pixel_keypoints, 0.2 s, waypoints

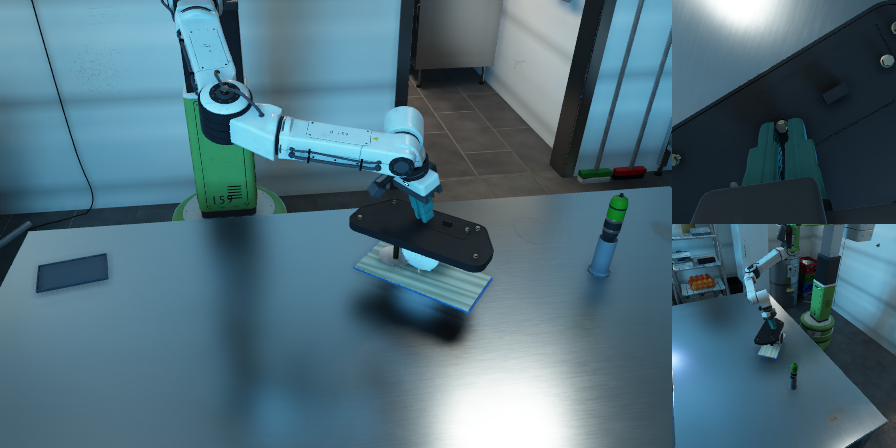R 188 -24 1293, 28 67 69, 60 44 -67, 8. Base. Camera 844, 0 -84 -55

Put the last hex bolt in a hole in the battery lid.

R575423502582481500589487504 B500500500
